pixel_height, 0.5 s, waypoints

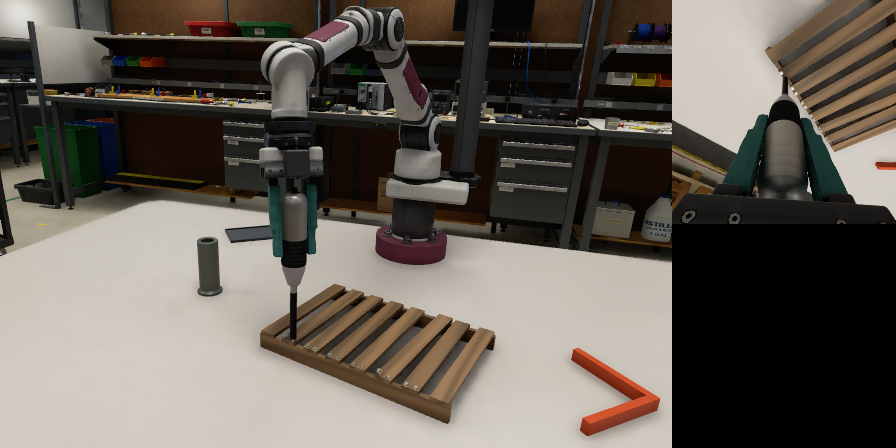R -51 245 646, 6 98 -18, 95 0 32, 36. Camera 428, 1 31 95, 100 -3 0

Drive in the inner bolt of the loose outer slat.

R294247181500500500490
